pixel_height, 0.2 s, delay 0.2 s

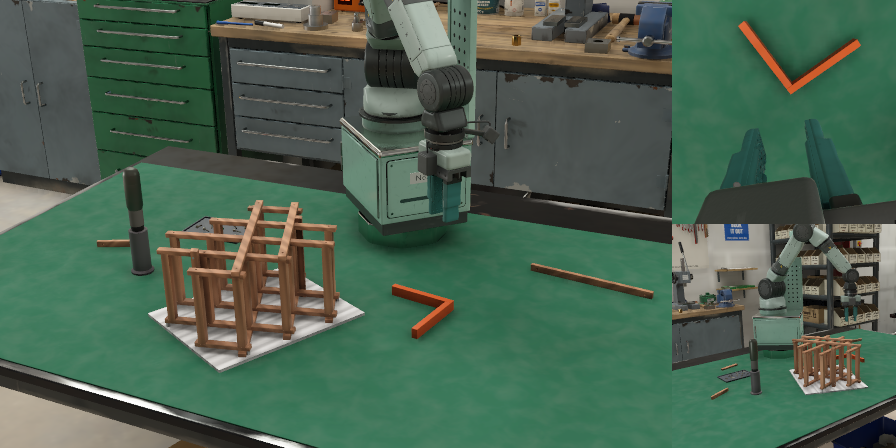R 168 684 1631, -1 100 -1, -47 0 88, 34. Camera 896, -1 40 92, 100 3 0

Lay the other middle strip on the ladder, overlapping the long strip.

R472208207500465500500
